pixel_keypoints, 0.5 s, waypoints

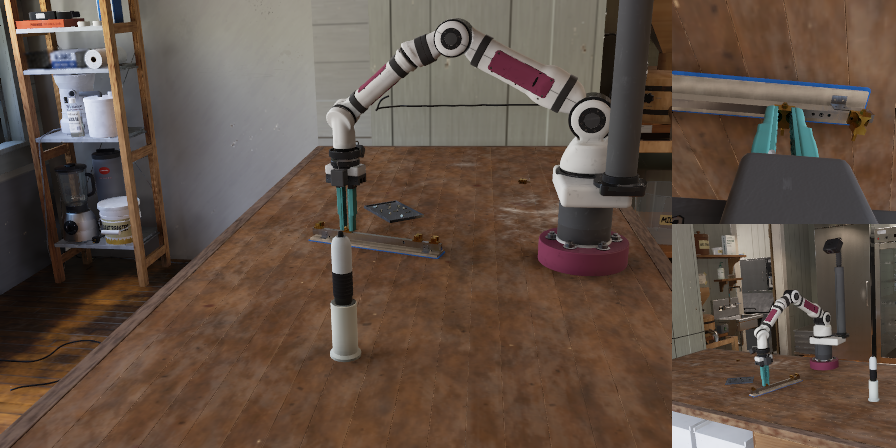R 27 2 1529, 5 95 30, -88 -11 47, 11. Camera 516, -4 -95 -31

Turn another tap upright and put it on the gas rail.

R509422501519502499502499502
